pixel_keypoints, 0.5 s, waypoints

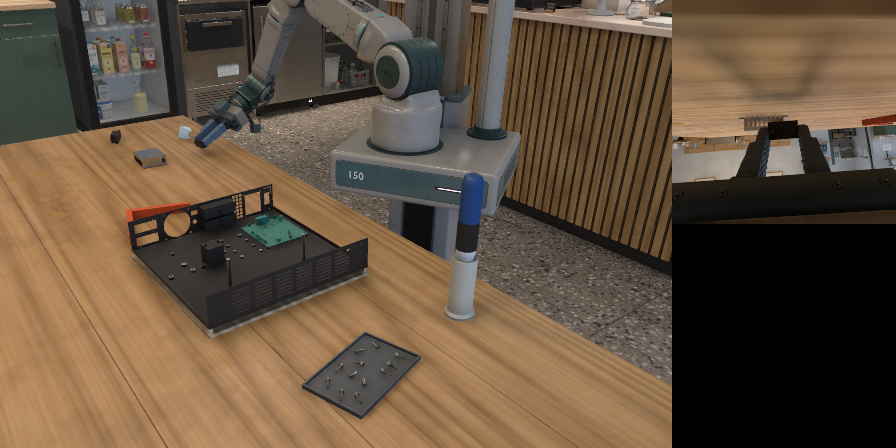R -357 -228 1628, -64 70 -32, 68 32 -66, 30. Base. Camera 1304, 0 -90 -43

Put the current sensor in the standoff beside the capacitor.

R377271361357338363364341378 B500500500
